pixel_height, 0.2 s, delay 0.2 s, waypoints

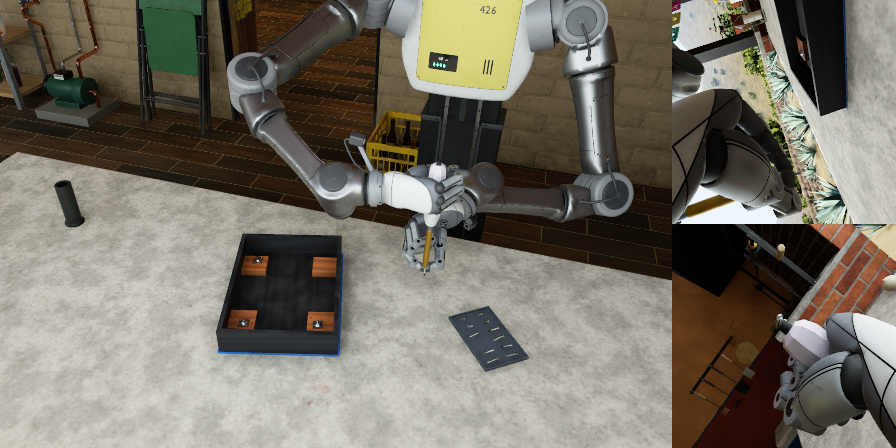R 230 524 871, 87 -3 50, 50 -3 -87, 0, tips 23 65 114, 22 44 70, 6 43 70, -11 39 65. L 173 717 831, -11 35 -93, 99 4 -11, 0, tips 19 -45 122, 20 -56 123, 7 -48 70, -11 -45 62. Base. Camera 863, 0 59 81, 100 0 0

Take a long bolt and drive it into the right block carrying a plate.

R463171339500500500500t501504497i500506492m500508494r500508493 L424268147t500496498i500505497m500501501r500500500 B500501500
